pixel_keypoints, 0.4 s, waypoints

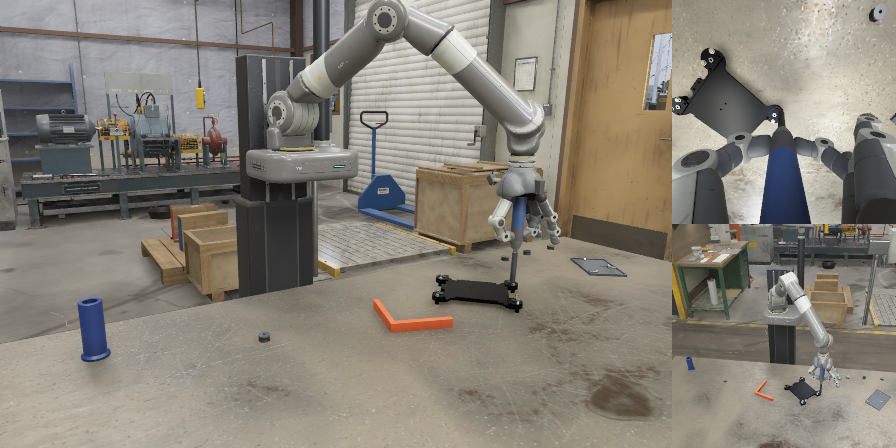R 441 37 1191, 2 97 23, 90 -12 42, 22, tips 0 -26 157, 30 103 174, 0 20 159, -30 95 176. Base. Camera 426, 0 -98 -22

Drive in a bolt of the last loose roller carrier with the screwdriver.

R681457502673530505682528500t500515494i500505496m500476486 B500500500
